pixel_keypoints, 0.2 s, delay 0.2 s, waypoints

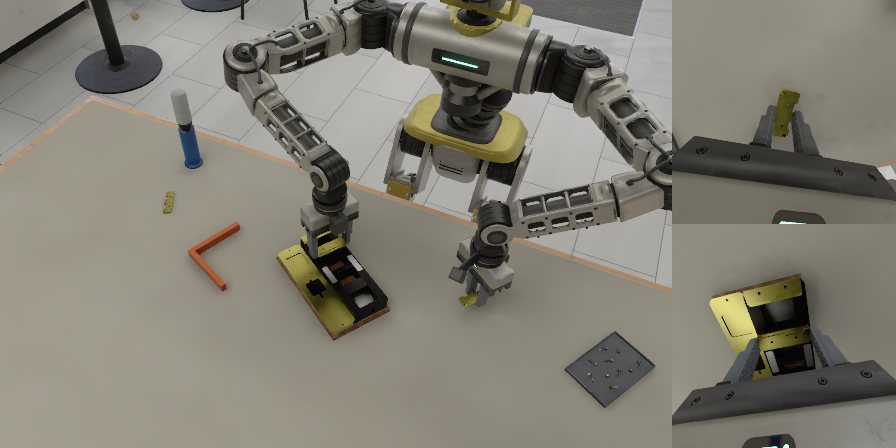R -13 43 1288, 0 67 74, 85 -38 35, 69. L 283 142 1220, 1 68 73, -46 -65 61, 24. Base. Camera 1799, 0 -68 -74

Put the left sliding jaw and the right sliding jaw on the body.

R493473504477542505509520502 L650546500635598494642609506 B500500500
